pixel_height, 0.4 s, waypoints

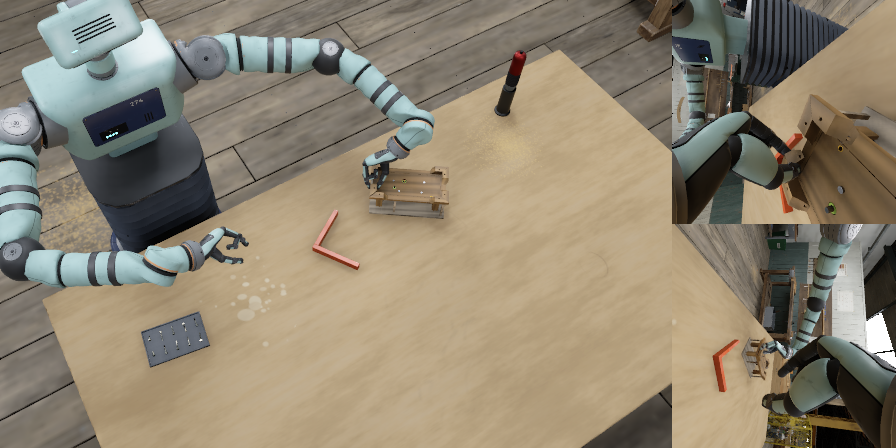R -213 1271 697, 73 68 -2, 25 -24 94, 16, tips 12 20 105, 13 59 106, 5 36 62. L 100 1407 972, -6 87 -48, 100 3 -7, 2, tips 13 -29 103, 13 -49 104, 5 -37 53. Base. Camera 1492, 0 86 52, 100 0 0

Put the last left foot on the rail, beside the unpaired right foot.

R240251221500500500499t500500500i500500500m500500499 L372185083500500500498t501492498i501508497m500500500 B500500500
